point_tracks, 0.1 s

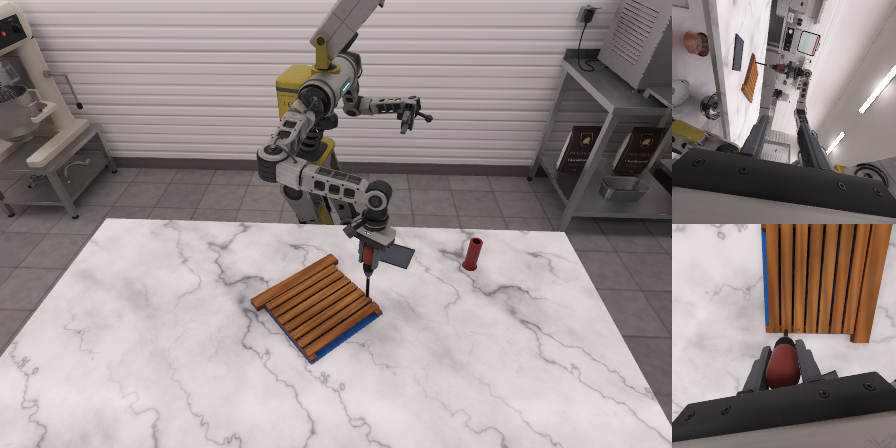R 89 102 1107, -7 83 56, -78 -39 48, 32. L 268 -387 1592, -32 62 -72, -1 -76 -65, 40. Base. Camera 987, -1 -76 -65
0: (372.9, 224.1, 1.040)
1: (375.4, 264.3, 1.094)
2: (359.8, 256.0, 1.119)
10: (408.5, 112.2, 1.678)
11: (403.6, 117.7, 1.572)
12: (402.2, 131.8, 1.611)
base: (0.000, 0.000, 0.000)

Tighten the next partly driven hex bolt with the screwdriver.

0: (372.2, 224.3, 1.042)
1: (369.9, 261.8, 1.104)
2: (363.9, 258.7, 1.114)
10: (408.5, 112.1, 1.678)
11: (403.6, 117.7, 1.572)
12: (402.1, 131.8, 1.611)
